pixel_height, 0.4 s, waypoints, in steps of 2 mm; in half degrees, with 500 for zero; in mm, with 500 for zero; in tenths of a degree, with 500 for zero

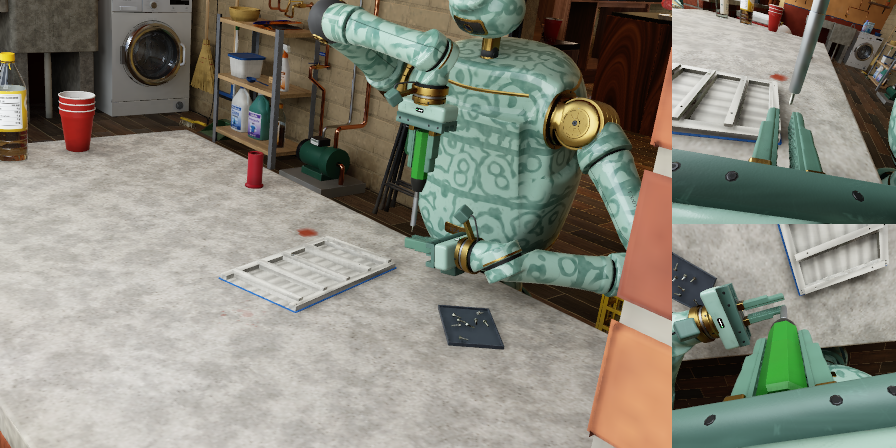R 202 421 1558, 0 100 0, -71 0 71, 31. L 206 580 1550, -70 14 70, 71 0 71, 12. Base. Camera 1415, 3 34 94, 100 -9 0

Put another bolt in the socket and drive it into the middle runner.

R419162498500500500490 L414241417500500500500 B500500500
